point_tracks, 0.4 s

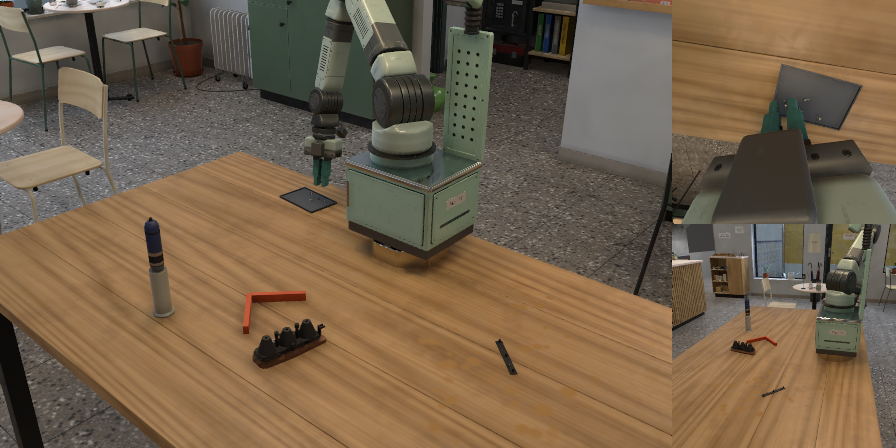R -42 -120 2048, -6 96 26, -91 -16 39, 13. Camera 883, -1 -89 -45
0: (322.8, 137.9, 2.018)
1: (325.5, 181.2, 2.042)
2: (314.9, 179.6, 2.055)

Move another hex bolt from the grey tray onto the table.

0: (324.7, 148.8, 2.036)
1: (327.5, 191.5, 2.061)
2: (316.9, 189.8, 2.074)
